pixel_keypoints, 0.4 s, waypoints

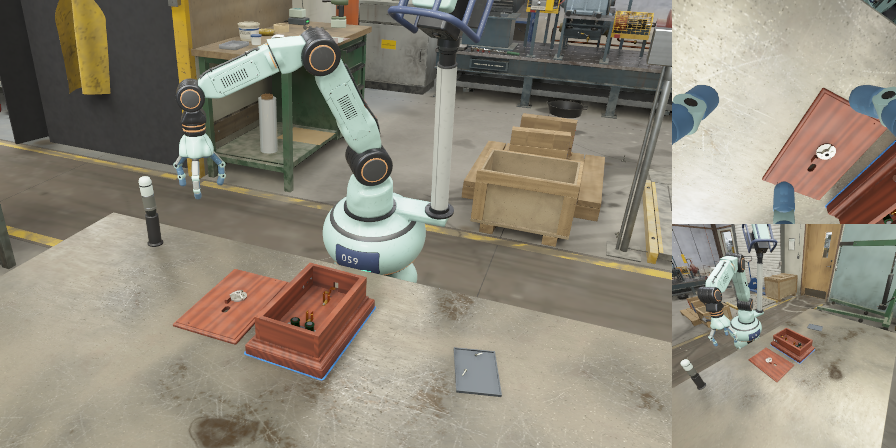R -374 -107 1660, 0 89 45, 91 19 -37, 100, tips 0 -58 147, 50 29 146, -50 29 147. Base. Camera 907, 2 -89 -45

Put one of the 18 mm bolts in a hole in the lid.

R387400481381460472401463492t500527497i470483495m530482495
